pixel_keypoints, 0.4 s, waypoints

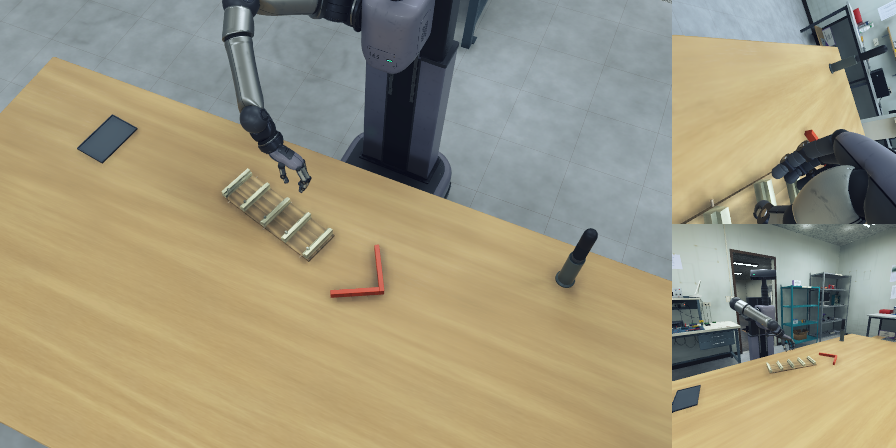R -115 -110 1796, -8 73 68, 96 24 -14, 27, tips 13 27 104, 17 62 105, 3 70 105, -11 73 103. Base. Camera 1552, -1 -53 -85

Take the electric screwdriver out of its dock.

R526357506509428479540427485t500476500i501513500m500506500r500503500 B500500500
